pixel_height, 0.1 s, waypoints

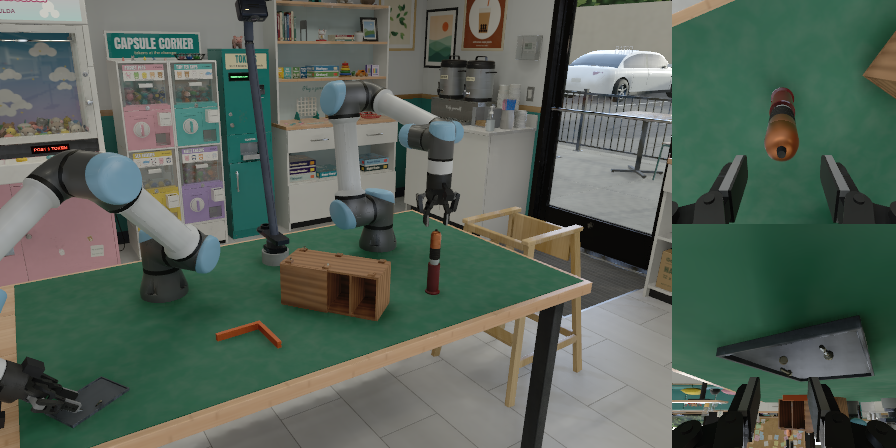R -572 718 949, 64 65 42, -54 0 84, 37. L 314 509 1564, 0 100 0, -98 0 -19, 55. Camera 758, 0 32 95, 100 0 0

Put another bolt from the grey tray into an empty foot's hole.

R066399040500500500476 L435218249500500502500
